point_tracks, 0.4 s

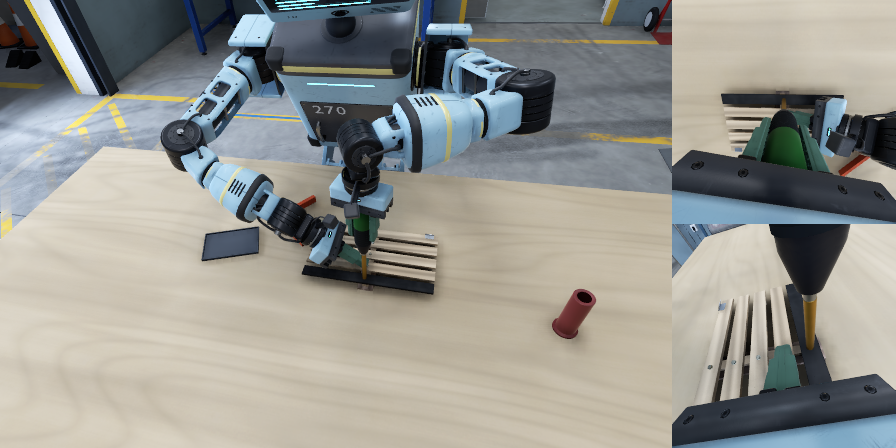R 63 90 942, 83 50 23, -24 70 -68, 0. L 55 15 816, 7 71 70, -89 -26 36, 37. Base. Camera 767, -7 -71 -70
0: (318.9, 235.7, 0.915)
1: (362.2, 257.5, 0.949)
2: (360.6, 263.9, 0.935)
10: (360.1, 185.1, 0.733)
11: (349.3, 226.8, 0.827)
12: (374.6, 234.2, 0.806)
base: (0.000, 0.000, 0.000)

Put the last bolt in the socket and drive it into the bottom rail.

0: (319.2, 237.3, 0.919)
1: (362.0, 259.1, 0.954)
2: (360.4, 265.5, 0.940)
10: (360.4, 188.1, 0.736)
11: (357.4, 231.6, 0.823)
12: (366.3, 234.2, 0.816)
